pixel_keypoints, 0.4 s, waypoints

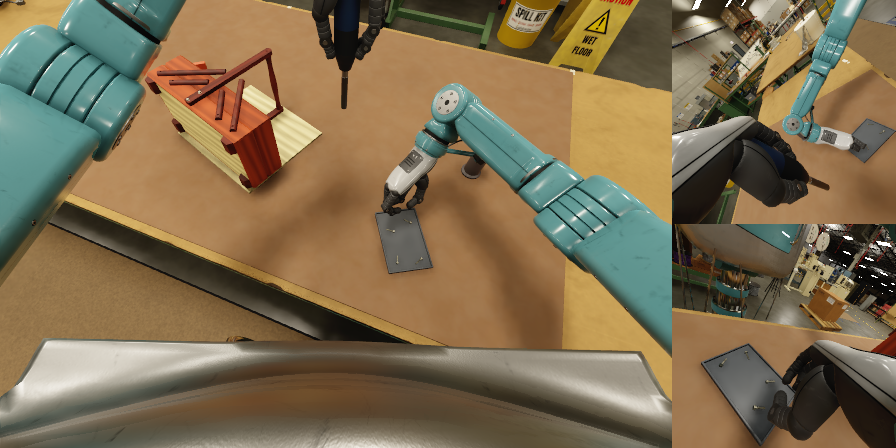R 146 -30 635, 11 65 75, -91 37 -20, 5, tips 18 33 106, 18 62 108, 7 44 74. L 22 -258 424, 2 42 91, -100 7 -1, 25, tips 18 -18 125, 25 -59 125, 6 -57 125. Base. Camera 1356, 0 -46 -89

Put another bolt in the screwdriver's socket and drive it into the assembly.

R562422516563482513557487514t500501500i500500499m500500500 L533143595518273574536273571t500485497i498507498m500508496 B500500500
